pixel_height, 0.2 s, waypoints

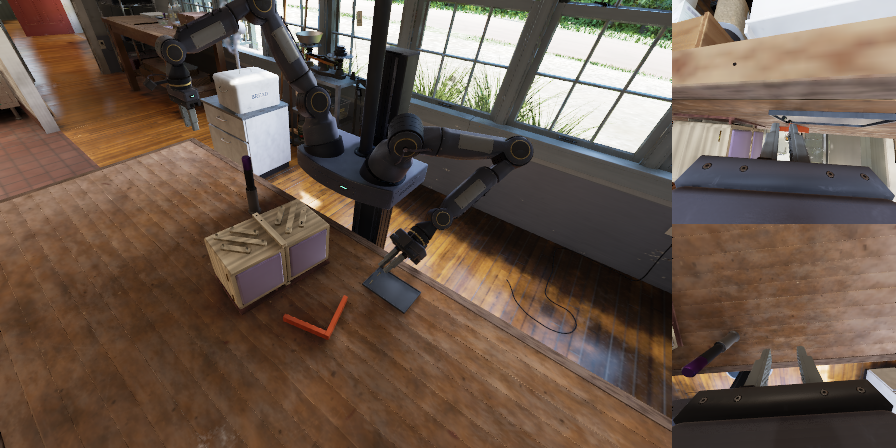R -472 433 993, 0 100 0, -76 0 65, 36. L 182 695 613, -73 50 -46, 53 1 -85, 13. Base. Camera 725, 3 65 76, 100 -5 0

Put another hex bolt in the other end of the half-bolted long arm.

L382267024500500500500 B500500500
